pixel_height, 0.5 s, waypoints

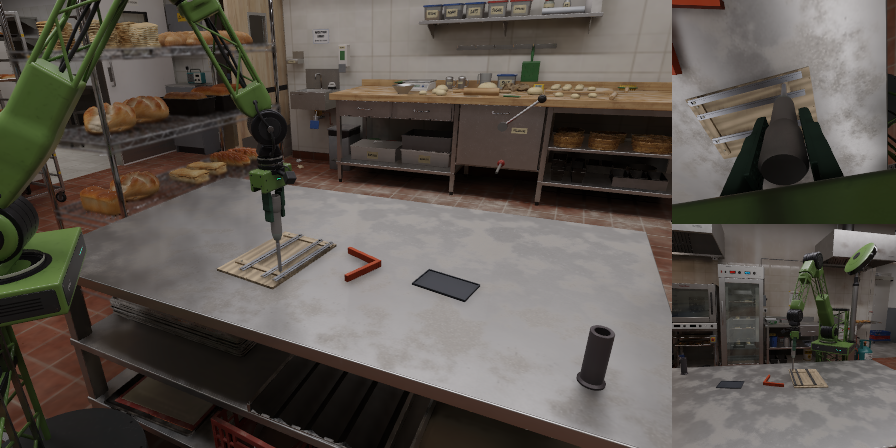R -171 426 1092, 1 100 -1, -54 0 -84, 34. Base. Camera 601, -1 38 93, 100 3 0

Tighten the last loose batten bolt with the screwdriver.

R275219170500500500475
